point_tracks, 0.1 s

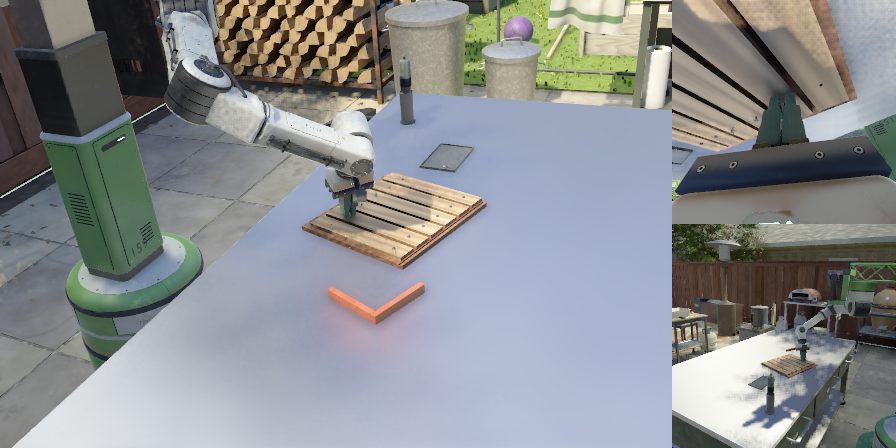R 27 -33 1575, -2 66 75, -92 29 -28, 6. Base. Camera 1559, -10 -86 -50
0: (348.9, 169.8, 1.485)
1: (352.4, 206.5, 1.579)
2: (341.8, 209.8, 1.572)
base: (0.000, 0.000, 0.000)

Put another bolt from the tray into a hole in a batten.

0: (349.0, 170.6, 1.486)
1: (352.1, 207.3, 1.580)
2: (342.5, 210.3, 1.573)
